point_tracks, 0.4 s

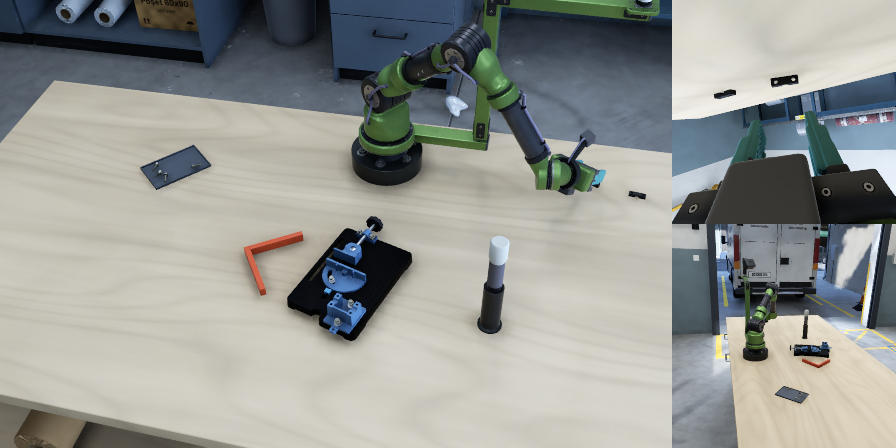R 562 -118 1820, 62 -9 78, -73 -43 53, 46. Camera 1287, -5 -71 -70
0: (566.3, 172.1, 1.727)
1: (601.2, 176.0, 1.803)
2: (574.7, 164.4, 1.838)

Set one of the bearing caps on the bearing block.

0: (564.6, 181.6, 1.746)
1: (599.2, 184.7, 1.822)
2: (573.5, 172.1, 1.856)
